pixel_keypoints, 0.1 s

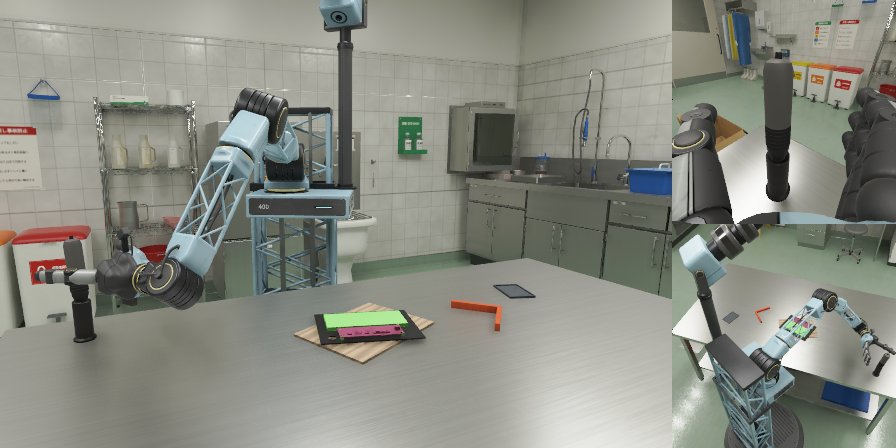R -558 96 1008, -88 -8 47, 48 -13 87, 152, tips 0 -93 176, 30 90 178, 0 90 178, -30 90 178. Base. Camera 444, 0 -98 -17

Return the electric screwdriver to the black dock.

R295560483219561482293539485t500500500i500500500m500500500r500500500
